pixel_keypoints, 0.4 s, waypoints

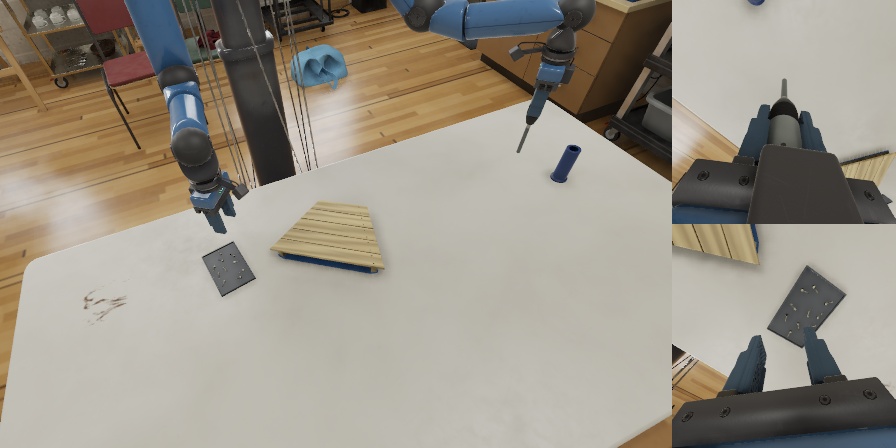R -269 -9 906, 6 64 77, -24 76 -61, 44. L 506 -296 949, 5 64 76, -44 70 -56, 33. Base. Camera 832, -6 -64 -76

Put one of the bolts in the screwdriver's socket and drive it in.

R373480600391519576384530604 L672287453655358468659352447 B500500500
